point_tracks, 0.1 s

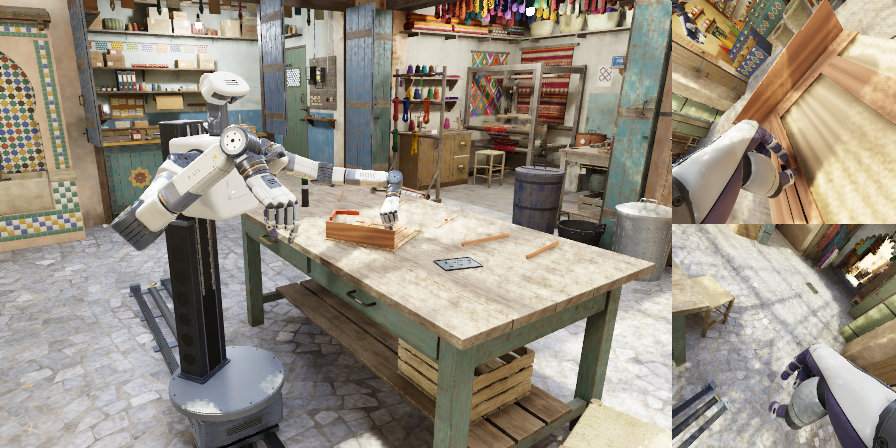R -118 25 1014, 1 96 28, 78 17 -61, 21, tips 15 22 125, 15 72 125, 7 43 75, -10 40 66, -21 39 59. L 229 26 1952, 20 97 15, 49 -23 84, 2, tips 16 -35 124, 16 -59 125, 7 -45 64, -10 -43 57, -22 -42 52. Base. Camera 609, -1 -96 -28
0: (279.1, 180.5, 0.981)
1: (275.0, 232.5, 1.027)
2: (288.1, 235.9, 1.002)
3: (0.015, 0.022, 0.125)
4: (0.015, 0.072, 0.125)
5: (0.007, 0.043, 0.075)
6: (-0.010, 0.040, 0.066)
7: (-0.021, 0.039, 0.059)
10: (383.9, 201.4, 1.934)
11: (390.0, 228.4, 1.961)
12: (388.0, 229.7, 1.942)
13: (0.016, -0.035, 0.124)
14: (0.016, -0.059, 0.125)
15: (0.007, -0.045, 0.064)
16: (-0.010, -0.043, 0.057)
17: (-0.022, -0.042, 0.052)
base: (0.000, 0.000, 0.000)

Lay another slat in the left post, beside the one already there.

0: (279.3, 180.6, 0.981)
1: (275.3, 232.5, 1.027)
2: (288.3, 235.9, 1.002)
6: (-0.010, 0.040, 0.067)
10: (384.0, 201.8, 1.934)
11: (390.2, 228.8, 1.962)
12: (388.0, 230.1, 1.942)
13: (0.016, -0.033, 0.124)
14: (0.015, -0.062, 0.125)
15: (0.007, -0.045, 0.066)
16: (-0.010, -0.042, 0.058)
17: (-0.021, -0.041, 0.053)
